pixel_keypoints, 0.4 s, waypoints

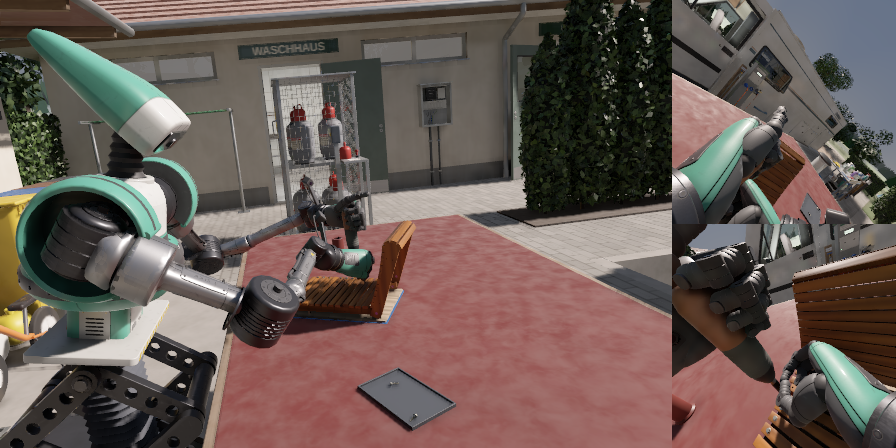R 64 118 1273, 10 37 93, 99 -8 -7, 0, tips 17 41 105, 20 49 107, 6 44 67, -10 42 59, -21 41 54. L 46 -17 1182, 14 27 -95, -96 26 -6, 0, tips 55 -99 78, 24 -36 63, 5 -36 71, -11 -34 72, -28 -41 75. Base. Camera 481, -9 -97 -22

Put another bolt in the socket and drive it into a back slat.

R520542501518562501526561501t501502500i500496498m500500500r500500499l500499498 L509473500511491499521487499t499500501i498500497m500499494r500499495l500501496 B500500500
